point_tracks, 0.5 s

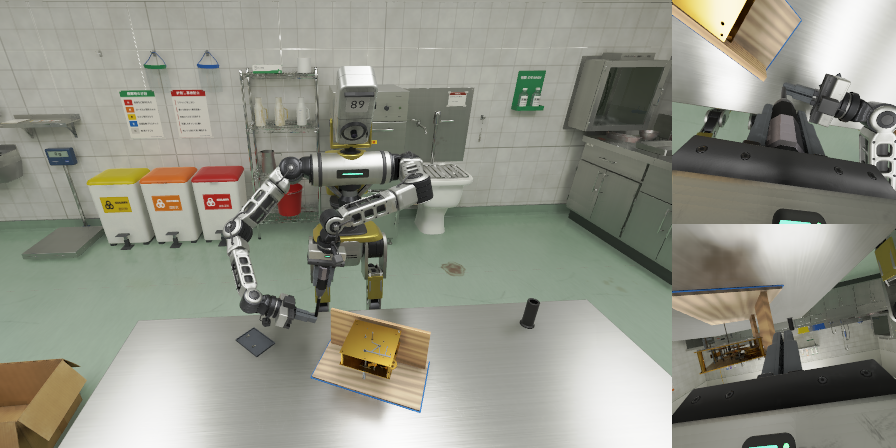R -77 309 1169, 91 32 26, -10 -44 89, 3. L -44 181 1107, -16 90 41, -98 -9 -16, 33. Base. Camera 1650, 0 -90 -44
0: (277.0, 307.4, 1.137)
1: (311.8, 319.3, 1.159)
2: (311.5, 314.7, 1.179)
10: (326.6, 247.5, 1.057)
11: (312.6, 280.3, 1.103)
12: (329.3, 281.5, 1.111)
base: (0.000, 0.000, 0.000)

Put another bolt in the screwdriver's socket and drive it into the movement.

0: (277.5, 307.0, 1.136)
1: (312.5, 318.9, 1.156)
2: (312.1, 313.7, 1.179)
10: (341.4, 250.7, 1.068)
11: (321.9, 281.1, 1.108)
12: (334.7, 284.1, 1.118)
